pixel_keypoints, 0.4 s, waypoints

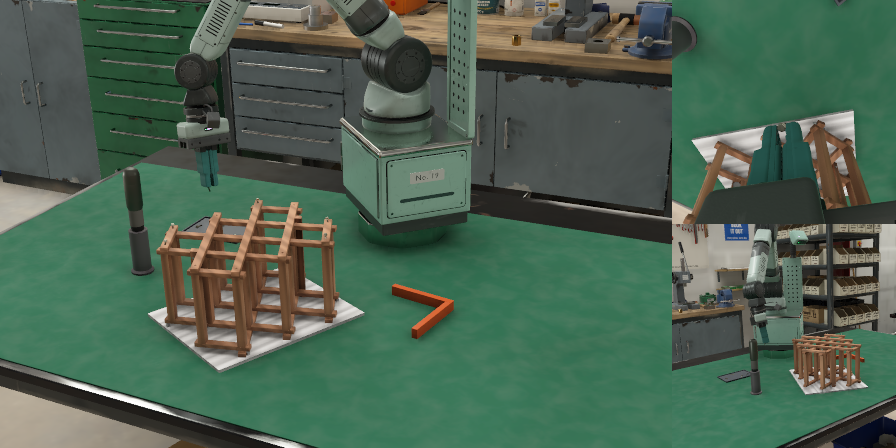R -259 -89 2022, 9 97 23, 83 -20 52, 6. Camera 896, -3 -92 -40

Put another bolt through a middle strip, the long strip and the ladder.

R385356437376443449383440450
